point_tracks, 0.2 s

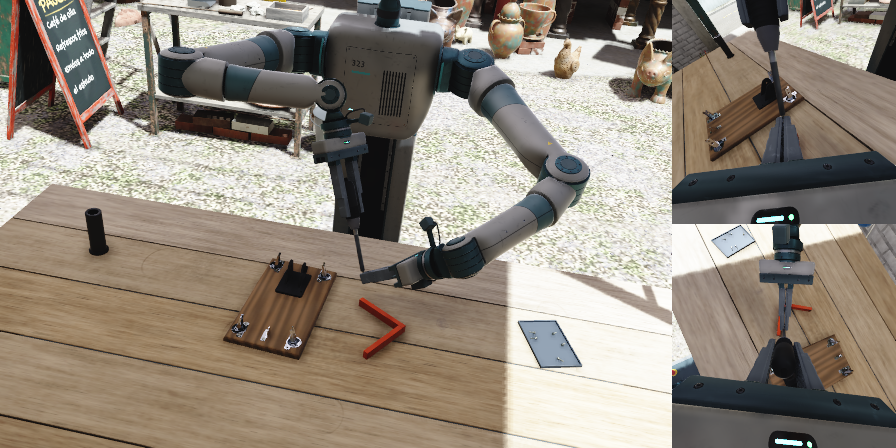R 35 -32 1434, 18 97 15, -71 24 -67, 33. L 72 122 1452, -71 21 67, 63 -23 74, 2. Base. Camera 982, 8 -84 -54
0: (340.9, 156.5, 1.415)
1: (358.6, 206.3, 1.451)
2: (342.5, 211.6, 1.416)
10: (407.8, 267.7, 1.371)
11: (369.4, 274.8, 1.460)
12: (363.7, 277.6, 1.444)
base: (0.000, 0.000, 0.000)

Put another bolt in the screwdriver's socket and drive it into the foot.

0: (348.4, 155.9, 1.404)
1: (361.5, 206.9, 1.442)
2: (348.6, 211.0, 1.413)
10: (408.3, 267.8, 1.371)
11: (369.5, 274.8, 1.459)
12: (364.3, 277.4, 1.445)
